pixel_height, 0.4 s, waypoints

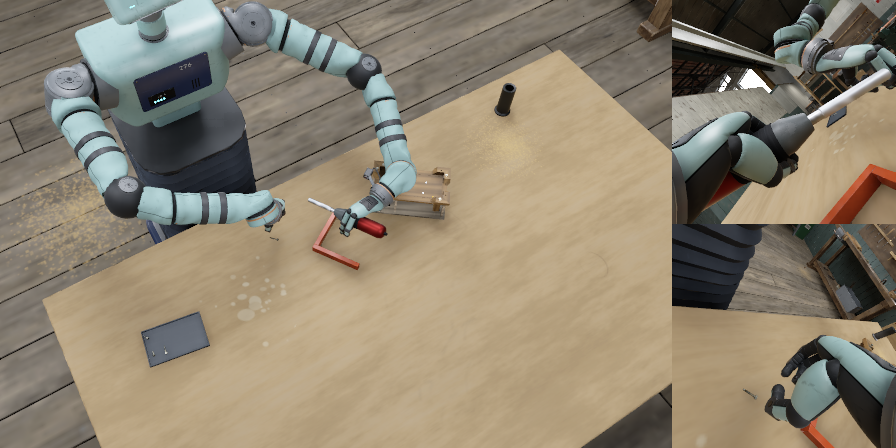R -160 1421 861, -8 99 -12, 41 14 90, 6, tips 15 26 90, 15 53 92, 5 37 62. L 21 1380 812, -48 77 -43, 51 64 58, 0, tips 12 -34 102, 17 -39 103, 4 -34 101. Base. Camera 1492, 0 86 52, 100 0 0

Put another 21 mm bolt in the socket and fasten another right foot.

R277235027514487492501t500500500i500500499m500500500 L351227113500500500500t505478490i498520487m501502498 B500500500
